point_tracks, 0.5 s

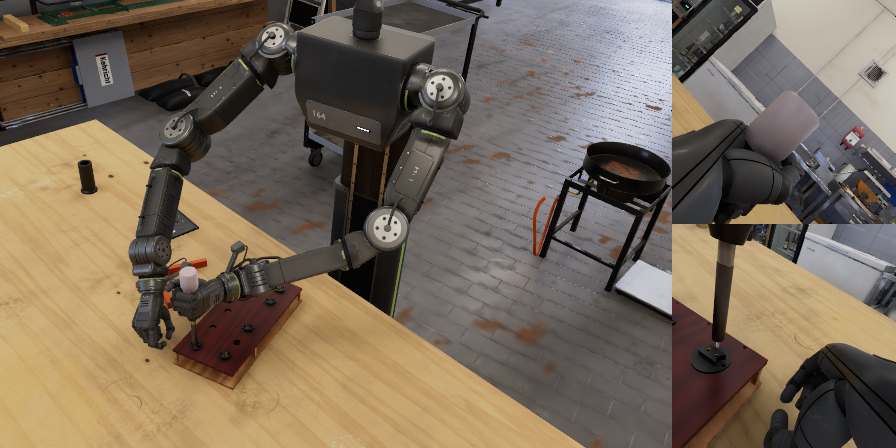R -366 258 1342, 29 84 46, -26 53 -80, 2, tips 15 29 90, 15 50 92, 6 37 62, -8 34 55, -18 33 50. L -338 131 1212, -99 -12 -8, -1 -48 88, 0, tips 29 -54 86, 16 -30 59, 4 -29 59, -8 -25 56, -18 -24 54. Base. Camera 1787, 8 -82 -57
0: (142.2, 298.7, 1.286)
1: (168.5, 338.5, 1.351)
2: (163.6, 345.6, 1.333)
3: (0.015, 0.029, 0.090)
4: (0.015, 0.050, 0.092)
5: (0.006, 0.037, 0.062)
6: (-0.008, 0.034, 0.055)
7: (-0.018, 0.033, 0.050)
10: (223.9, 296.8, 1.221)
11: (163.6, 286.9, 1.221)
12: (161.2, 292.8, 1.204)
13: (0.029, -0.054, 0.086)
14: (0.016, -0.030, 0.059)
15: (0.004, -0.029, 0.059)
16: (-0.008, -0.025, 0.056)
17: (-0.018, -0.024, 0.054)
base: (0.000, 0.000, 0.000)

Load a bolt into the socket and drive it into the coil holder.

0: (142.4, 298.5, 1.286)
1: (168.6, 338.4, 1.351)
2: (163.7, 345.5, 1.333)
10: (224.2, 297.4, 1.221)
11: (163.9, 287.7, 1.221)
12: (161.5, 293.6, 1.204)
13: (0.027, -0.058, 0.083)
14: (0.017, -0.040, 0.047)
15: (0.004, -0.038, 0.049)
16: (-0.009, -0.035, 0.044)
17: (-0.017, -0.033, 0.038)
